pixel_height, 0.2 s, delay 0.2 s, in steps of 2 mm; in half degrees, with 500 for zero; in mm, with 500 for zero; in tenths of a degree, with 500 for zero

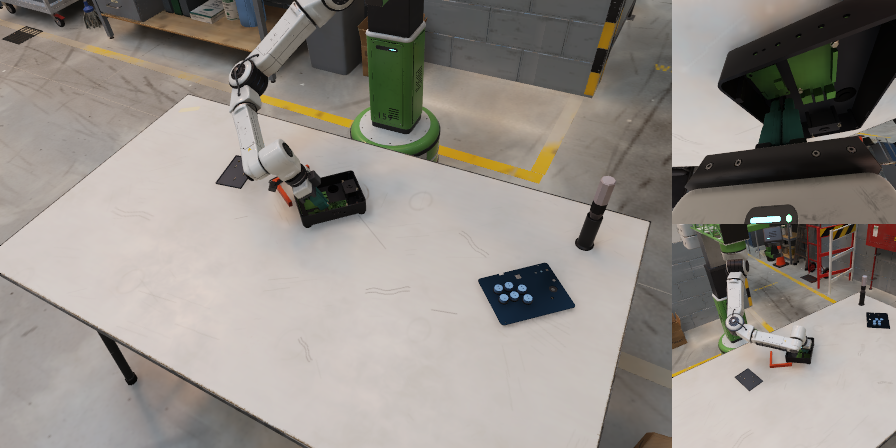R -139 1087 1113, 45 89 4, -9 0 100, 6. Base. Camera 1897, -7 73 68, 100 9 0

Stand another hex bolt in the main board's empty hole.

R322202405500500500515 B500500500
